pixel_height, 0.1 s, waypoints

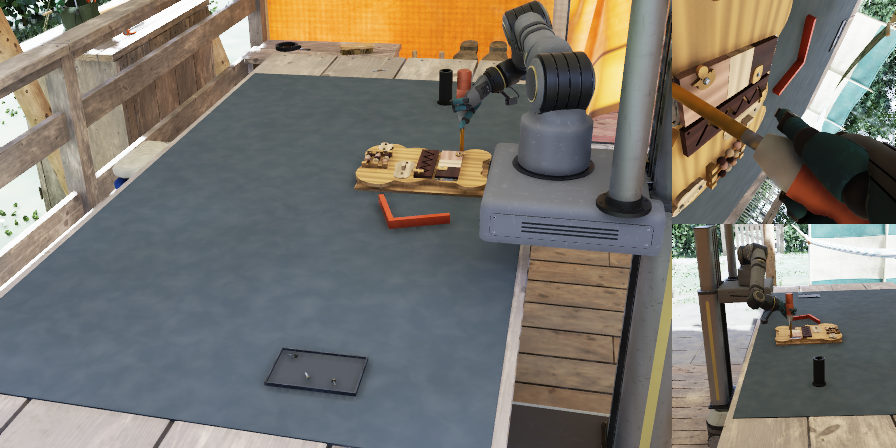R 240 696 1954, -84 39 38, -39 6 -92, 0, tips 58 79 66, 17 26 67, 4 21 56. Base. Camera 831, -2 46 89, 100 4 0

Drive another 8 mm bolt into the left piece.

R445108129500500499500t497501502i501499493m501503495 B499499500
